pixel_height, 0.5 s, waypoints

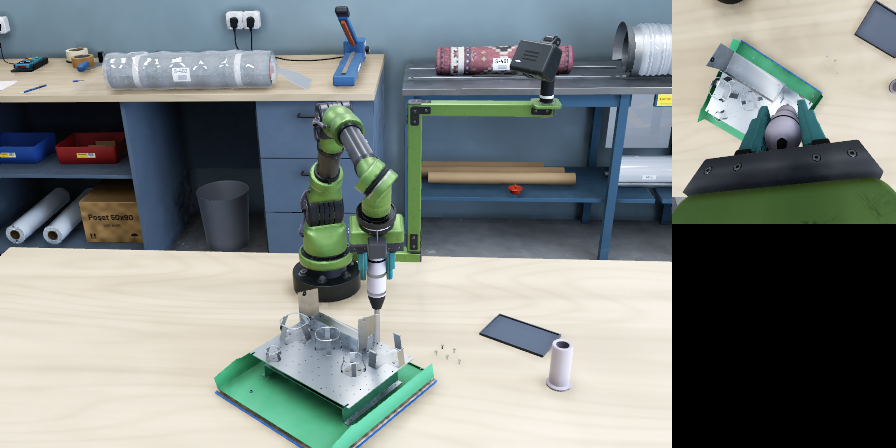R 50 650 1175, 0 95 32, 100 0 -1, 38. Camera 907, -2 42 91, 100 4 0

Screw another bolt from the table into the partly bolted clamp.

R375273249500500500490
